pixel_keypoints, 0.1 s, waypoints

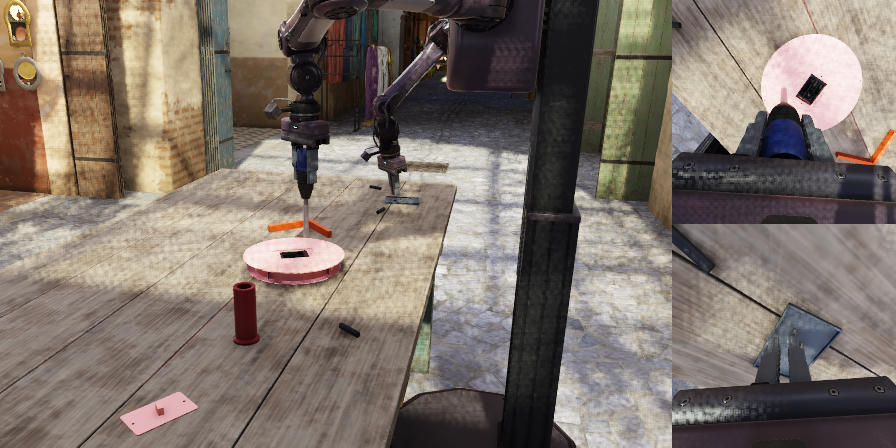R 198 -109 1948, 17 92 37, -42 -27 87, 9. L -66 -103 1262, -1 95 30, -64 -23 73, 37. Base. Camera 1273, 1 -96 -30

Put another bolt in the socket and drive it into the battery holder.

R555398511563451509557447513 L468342499466426489471428510 B500500500
